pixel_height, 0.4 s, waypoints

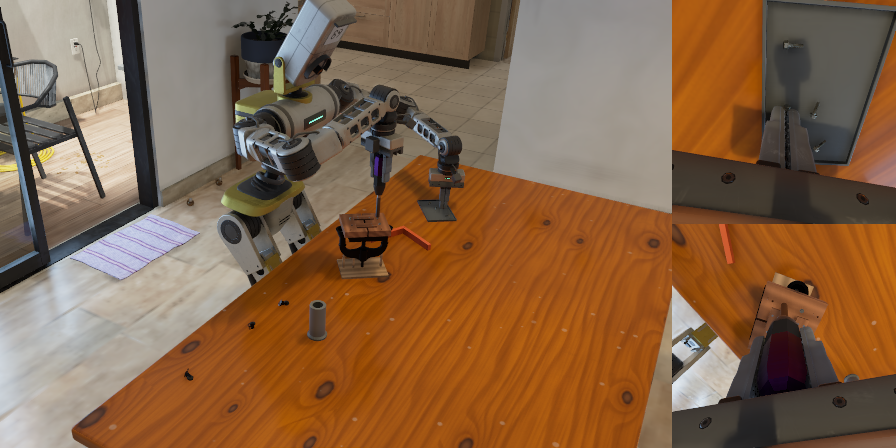R 140 713 1611, 1 100 1, 65 0 -76, 32. L 391 978 1983, 0 100 0, -100 0 3, 2. Base. Camera 993, 2 47 88, 100 -3 0

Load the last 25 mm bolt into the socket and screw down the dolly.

R379176274500500501490 L441201027497503503498 B500500500
